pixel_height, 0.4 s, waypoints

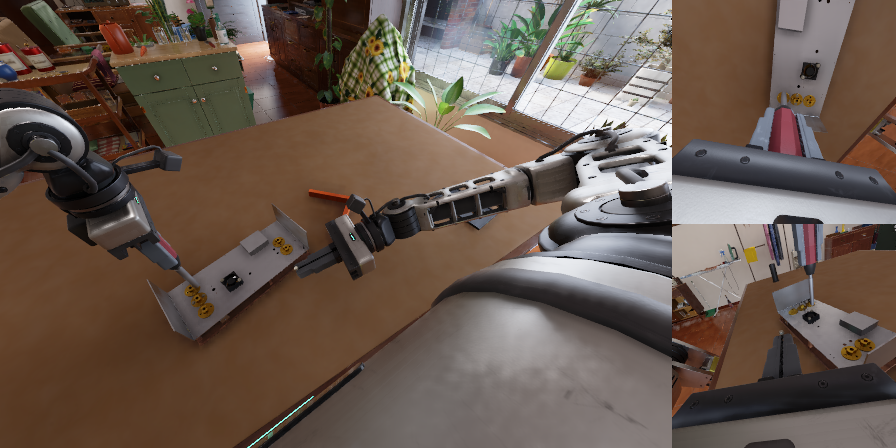R -61 370 203, -89 23 -38, -39 0 92, 2. L -282 312 199, 0 100 0, 64 0 -76, 28. Base. Head -33 50. Camera 464, 0 76 64, 100 0 0

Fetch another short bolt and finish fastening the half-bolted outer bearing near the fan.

R302268093500500500498 L165255144500500500472 B500500500 E501500
